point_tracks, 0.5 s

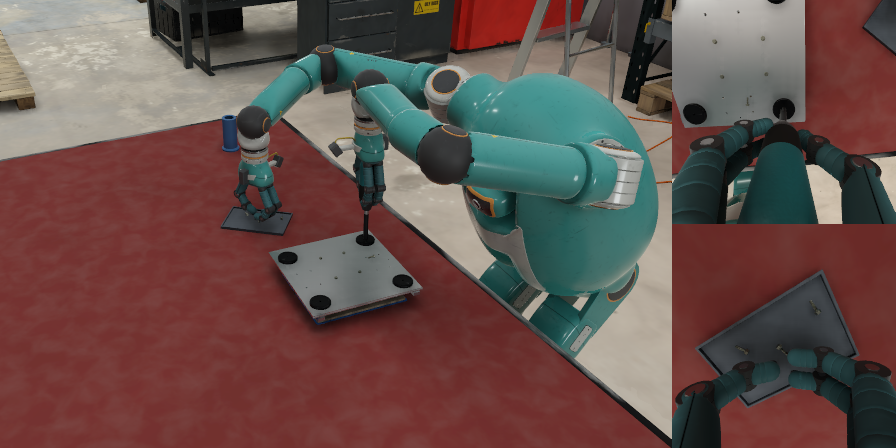R -183 -19 1748, -2 86 52, 79 33 -52, 7, tips 0 -12 129, 12 11 131, -12 11 131. L 63 -60 1571, -1 86 51, -32 -49 81, 22, tips 0 20 145, 12 -19 146, -12 -20 146. Base. Camera 913, 2 -86 -52
0: (254.3, 168.6, 1.686)
1: (251.9, 213.1, 1.755)
2: (260.3, 216.8, 1.741)
3: (0.000, -0.012, 0.129)
4: (0.012, 0.011, 0.131)
5: (-0.012, 0.011, 0.131)
10: (367.3, 141.5, 1.509)
11: (361.7, 189.7, 1.588)
12: (368.8, 198.9, 1.554)
13: (0.000, 0.020, 0.145)
14: (0.012, -0.019, 0.146)
15: (-0.012, -0.020, 0.146)
base: (0.000, 0.000, 0.000)

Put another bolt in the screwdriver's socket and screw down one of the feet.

0: (254.5, 175.1, 1.692)
1: (252.1, 219.1, 1.761)
2: (260.5, 222.9, 1.747)
3: (0.000, -0.013, 0.129)
5: (-0.012, 0.010, 0.131)
10: (367.0, 143.5, 1.511)
11: (362.9, 193.1, 1.584)
12: (367.4, 199.1, 1.562)
13: (0.000, -0.013, 0.127)
14: (0.012, 0.005, 0.135)
15: (-0.012, 0.007, 0.134)
